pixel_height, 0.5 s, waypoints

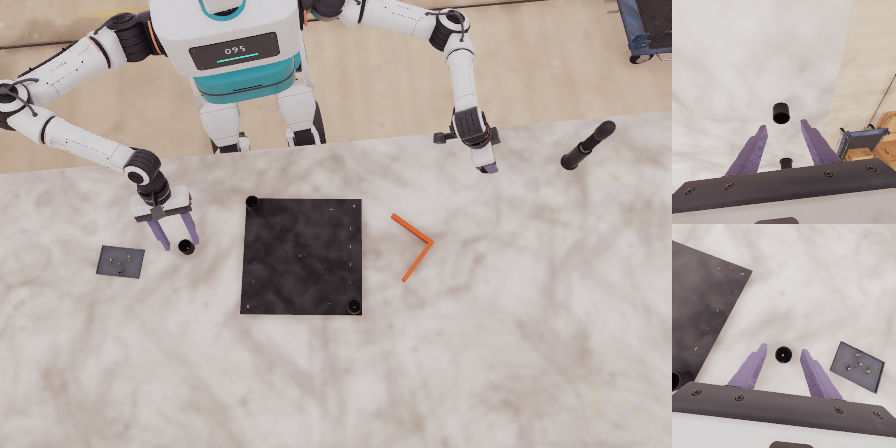R -398 1306 312, 10 90 -42, -98 0 -22, 62. L 399 1307 540, 43 90 6, -13 0 99, 62. Base. Camera 1375, -1 96 26, 100 1 0

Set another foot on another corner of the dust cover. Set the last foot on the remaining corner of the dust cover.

R184245024 L486163023500500500500 B500500500
